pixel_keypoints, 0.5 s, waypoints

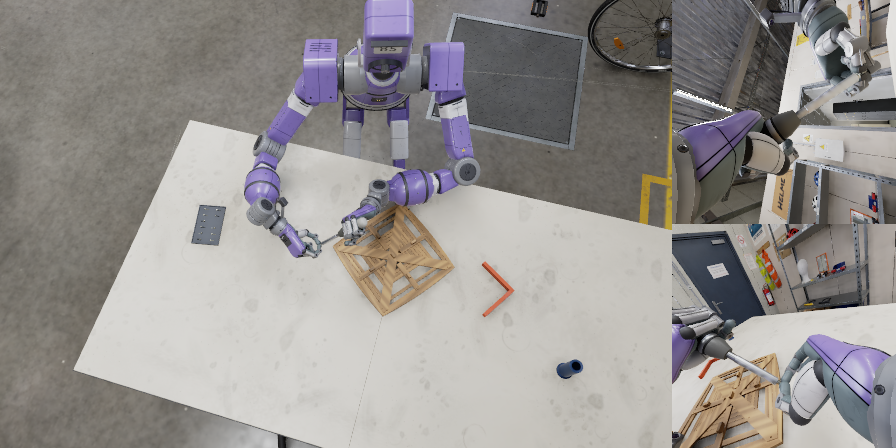R -47 68 1685, 83 10 56, 16 90 -40, 0, tips 18 40 106, 19 53 108, 7 45 63, -10 43 57. L 57 68 1565, 5 93 -36, 77 19 61, 0, tips 35 -62 104, 20 -36 69, 5 -35 69, -9 -32 64. Base. Camera 1689, -3 -40 -92

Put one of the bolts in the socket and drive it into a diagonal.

R453526498t501503499i500497499m500500501r500500500 L515477499520534500515532500t499498499i501489489m500491491r500492487 B500500500
